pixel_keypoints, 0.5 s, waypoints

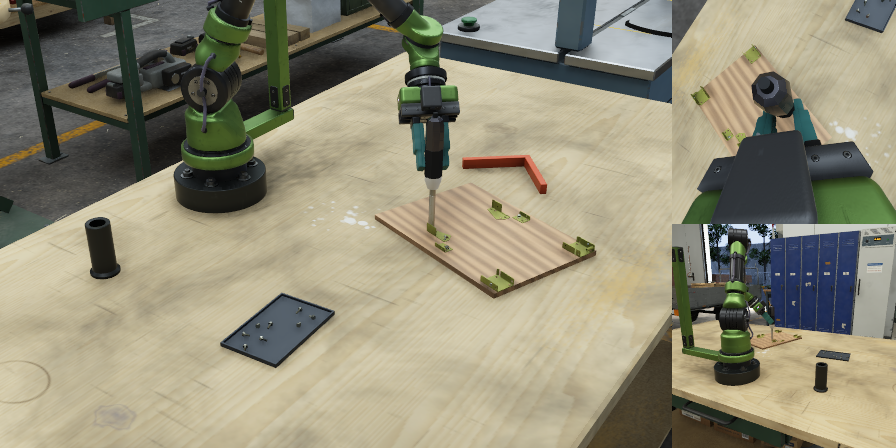R 157 -101 1446, 6 98 -20, -100 5 -5, 28. Camera 1503, -2 -88 -48

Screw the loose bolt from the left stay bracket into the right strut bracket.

R589305501601408500588409501
